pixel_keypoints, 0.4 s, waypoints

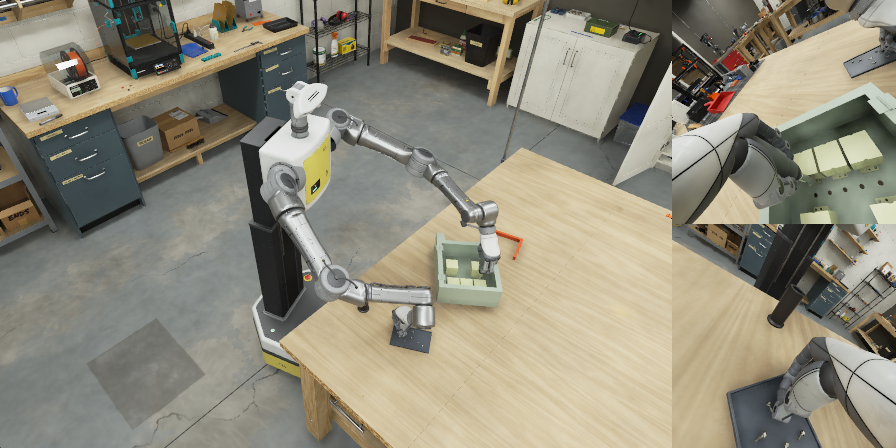R 245 410 1837, 1 74 68, -41 -61 67, 0, tips 19 44 121, 20 57 122, 7 47 72, -11 45 64. L 591 170 1911, 4 68 73, -18 -71 68, 22, tips 15 -31 133, 27 -68 134, 7 -69 133, -11 -46 61. Base. Camera 1554, -1 -74 -68

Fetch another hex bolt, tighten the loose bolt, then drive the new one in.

R564628500t500503499i500497499m500501497r500501498 L651534502644559499646566505t495465485i497515494m499514493r500501500 B500500500
